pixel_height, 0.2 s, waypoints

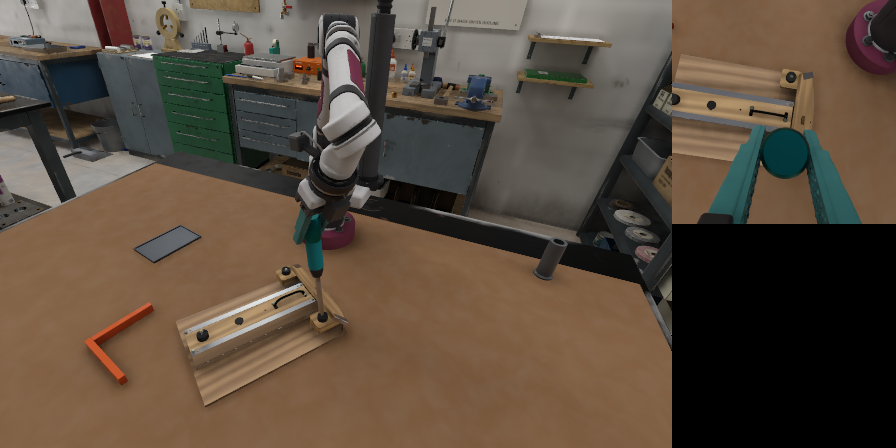R -34 353 503, -24 90 37, 79 -4 61, 34. Camera 599, 2 55 83, 100 -4 0

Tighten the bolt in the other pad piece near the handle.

R308232244500500500491
